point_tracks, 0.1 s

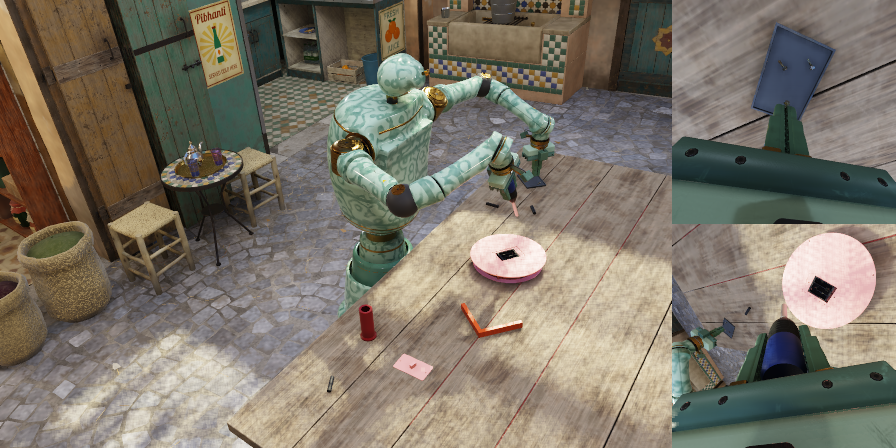R 520 -101 1694, 40 50 76, -50 82 -28, 37. L 791 -204 2241, 10 81 57, 97 -21 13, 2. Base. Camera 1173, -11 -84 -54
0: (501.6, 166.2, 1.602)
1: (512.7, 181.7, 1.702)
2: (504.8, 197.1, 1.686)
10: (538.1, 144.5, 2.172)
11: (537.5, 171.0, 2.242)
12: (532.4, 172.1, 2.240)
base: (0.000, 0.000, 0.000)

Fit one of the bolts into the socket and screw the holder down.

0: (501.5, 166.0, 1.601)
1: (511.5, 183.8, 1.699)
2: (506.0, 194.7, 1.688)
10: (540.3, 142.1, 2.125)
11: (536.5, 167.8, 2.205)
12: (532.5, 169.3, 2.199)
